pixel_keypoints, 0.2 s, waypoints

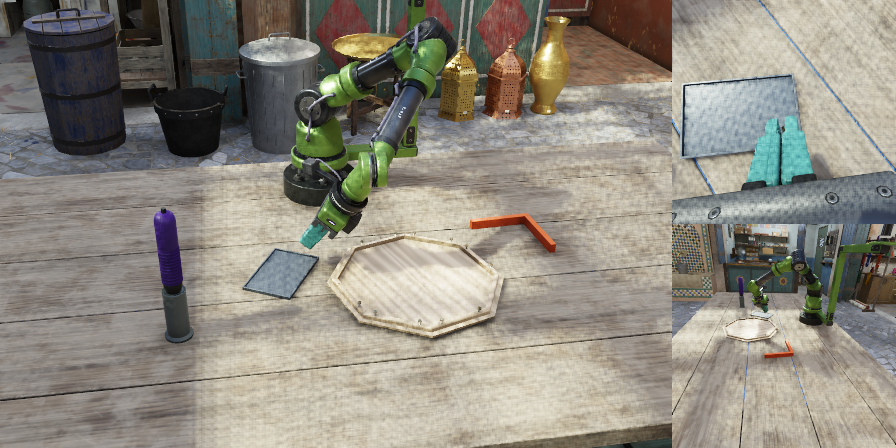R -50 28 1369, -52 56 65, 30 -59 75, 6. Camera 1527, 1 -87 -50

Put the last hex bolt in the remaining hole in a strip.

R500460489474526492476517489
